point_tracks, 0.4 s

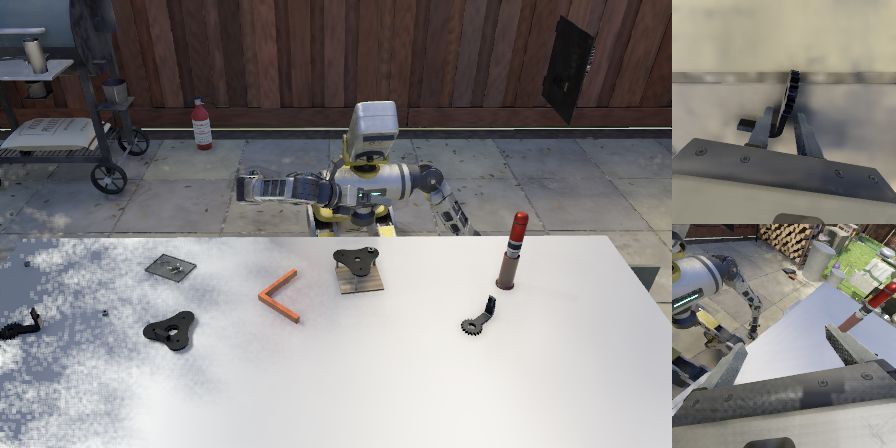R 92 -53 1375, 79 13 60, 60 -3 -80, 110. L 524 462 2228, 0 82 57, -21 56 -80, 30. Base. Camera 1685, 1 -82 -58
0: (333.7, 195.0, 1.304)
1: (354.4, 203.9, 1.427)
2: (387.1, 201.1, 1.323)
10: (462.6, 311.6, 2.159)
11: (458.6, 336.4, 2.208)
12: (458.8, 327.8, 2.248)
base: (0.000, 0.000, 0.000)

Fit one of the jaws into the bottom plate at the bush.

0: (333.8, 195.1, 1.303)
1: (354.4, 204.0, 1.427)
2: (387.2, 201.1, 1.323)
10: (462.6, 311.5, 2.160)
11: (458.6, 334.0, 2.219)
12: (458.8, 329.9, 2.238)
